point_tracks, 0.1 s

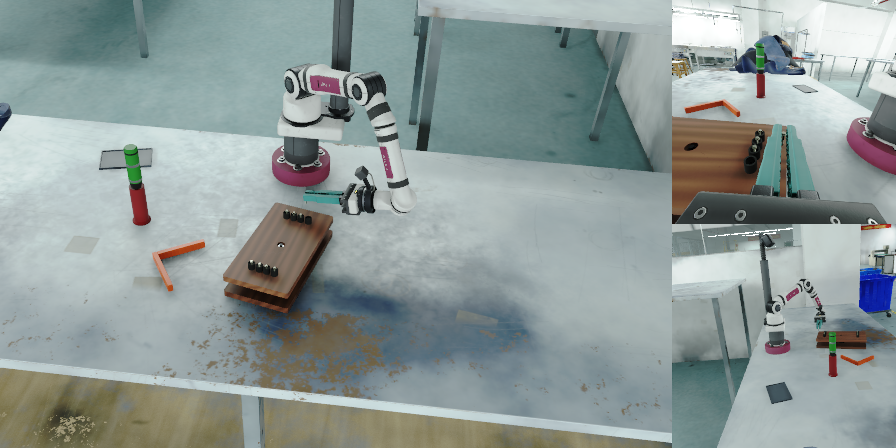R -68 -72 1830, -94 -7 33, 31 -56 77, 6. Camera 1191, 4 -79 -62
0: (353.2, 197.5, 1.790)
1: (306.5, 197.5, 1.820)
2: (310.0, 192.1, 1.840)

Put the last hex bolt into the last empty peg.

0: (353.3, 198.0, 1.789)
1: (306.9, 197.4, 1.821)
2: (309.6, 193.2, 1.836)
